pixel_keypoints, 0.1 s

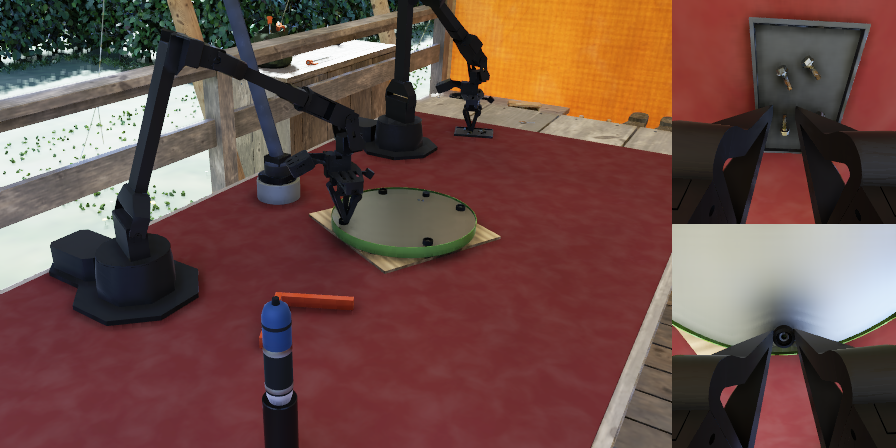R 15 -17 1306, 0 90 43, 28 42 -86, 19. L 410 -295 1963, -1 90 43, -24 42 -88, 20. Camera 589, 0 -90 -43

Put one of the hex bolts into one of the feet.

R507403500504481498509491502 L636296500632356502633353498
